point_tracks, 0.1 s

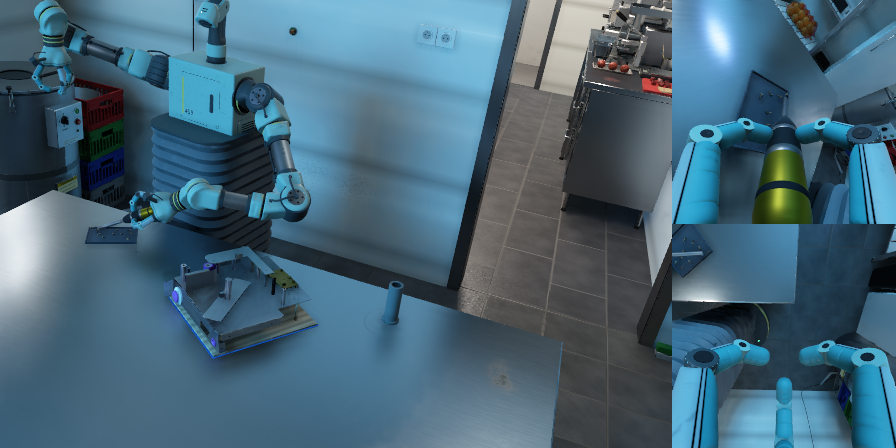R -892 -424 2086, -11 88 46, -65 -41 64, 36, tips 0 -26 133, 23 13 133, -22 13 133. L -615 -21 1984, -91 28 31, -33 -94 -11, 28, tips 0 22 132, 19 -11 132, -19 -11 132. Base. Camera 1025, 11 -88 -46
0: (53.7, 53.4, 2.031)
1: (60.3, 93.4, 2.068)
2: (53.8, 88.4, 2.104)
3: (0.000, -0.026, 0.133)
4: (0.023, 0.013, 0.133)
5: (-0.022, 0.013, 0.133)
10: (166.1, 204.6, 1.947)
11: (130.7, 208.7, 1.982)
12: (136.4, 223.5, 1.987)
13: (0.000, 0.022, 0.132)
14: (0.019, -0.011, 0.132)
15: (-0.019, -0.011, 0.132)
base: (0.000, 0.000, 0.000)

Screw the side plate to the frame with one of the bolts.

4: (0.023, 0.014, 0.133)
10: (165.0, 204.2, 1.950)
11: (130.5, 210.5, 1.985)
12: (134.6, 220.8, 1.989)
13: (0.000, 0.007, 0.120)
14: (-0.005, 0.004, 0.111)
15: (0.002, -0.001, 0.117)
